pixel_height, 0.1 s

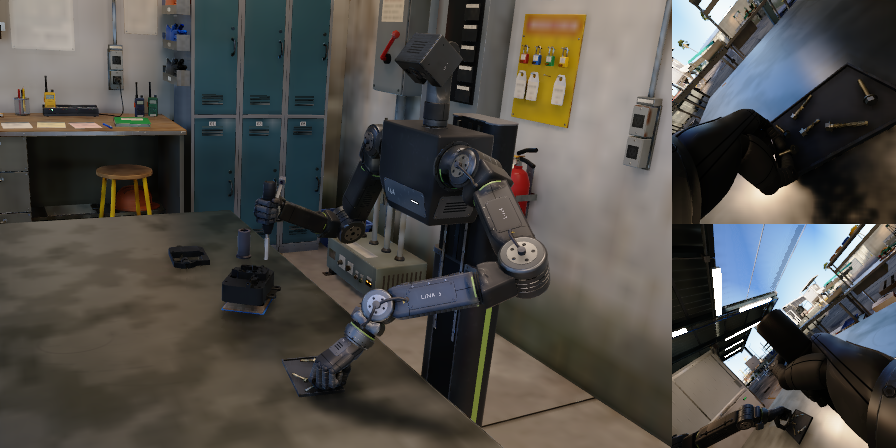R -111 437 1590, 65 -7 -76, -76 -18 -63, 0, tips 31 54 86, 16 29 61, 5 27 61, -7 24 58, -18 23 58. L 31 699 1182, 0 100 0, 90 0 44, 2, tips 15 -29 90, 15 -51 91, 5 -37 62, -8 -33 55, -18 -33 50. Base. Camera 699, 2 28 96, 100 -6 0

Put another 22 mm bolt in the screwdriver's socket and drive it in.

R280208263500500500500t497509494i501509481m499511485r499513484l499511480 L328389001500500500498t500495498i500504498m500500500r500500500l500500499 B500500500
